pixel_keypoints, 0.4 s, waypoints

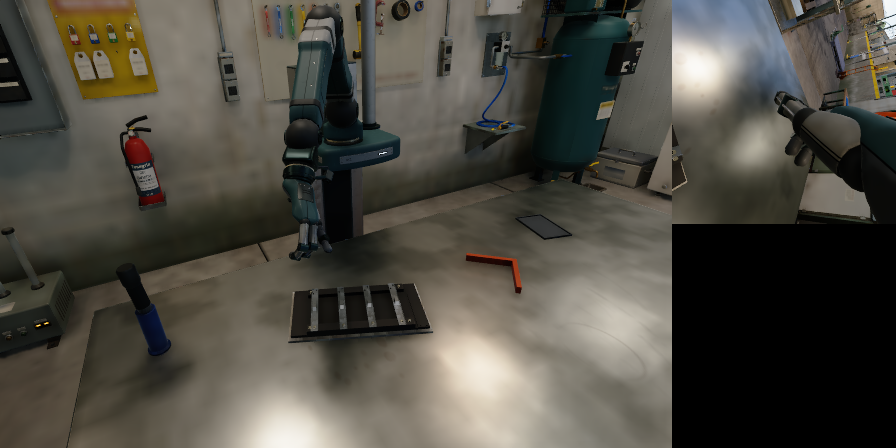R -91 52 732, -38 88 29, 37 43 -82, 0, tips 65 96 79, 23 81 105, 5 84 111. Base. Camera 600, -5 -88 -47

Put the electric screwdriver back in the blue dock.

R507435552500509570502516570t500500500i500500499m500500500 B500500500
